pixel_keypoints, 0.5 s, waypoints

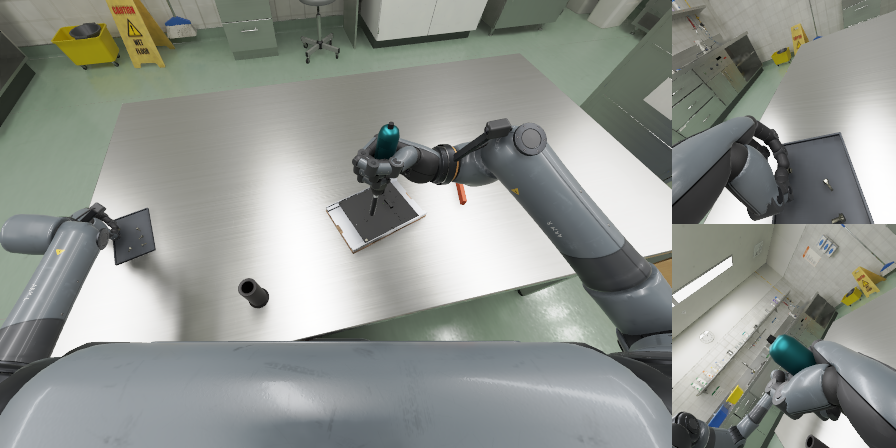R 32 -67 376, -74 58 -35, -68 -64 36, 0, tips 38 59 105, 24 37 69, 6 36 69, -12 33 63. L -594 21 683, 14 37 92, 76 55 -34, 0, tips 18 -40 106, 24 -53 108, 6 -44 66, -13 -42 58. Base. Head 0 60. Camera 611, 0 -50 -87

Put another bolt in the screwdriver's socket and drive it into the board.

R561374503514435505506423505t499503499i501509487m500508491r499509490 L228474472282506475279500476t500499500i500502499m500500500r500501501 B500500500 E499500
